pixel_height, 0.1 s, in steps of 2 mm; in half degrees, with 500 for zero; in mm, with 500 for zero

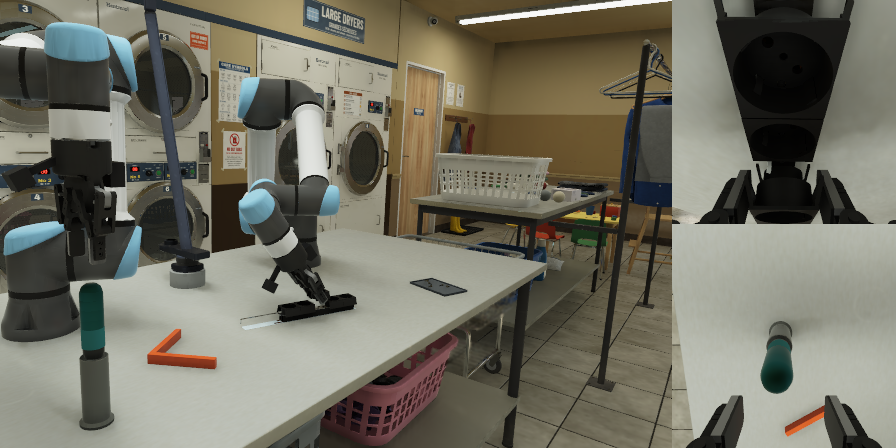R -352 164 700, 0 100 0, -78 0 62, 56. L -39 378 1191, 48 82 31, -56 1 83, 45. Camera 1196, 1 17 99, 100 -4 0

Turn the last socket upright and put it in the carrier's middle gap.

R085244516 L314293407500500500492
